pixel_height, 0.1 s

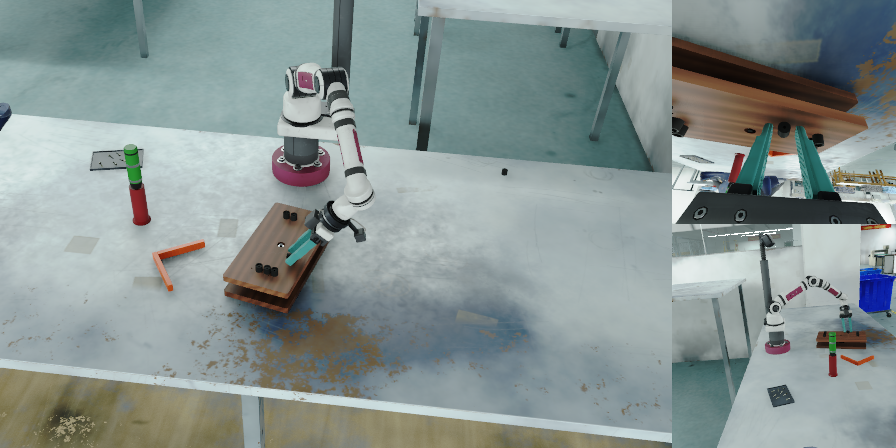R -59 1109 1295, -61 79 6, -10 0 -99, 30. Camera 1191, 2 62 79, 100 -4 0

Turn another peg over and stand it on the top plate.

R291252086497500472500
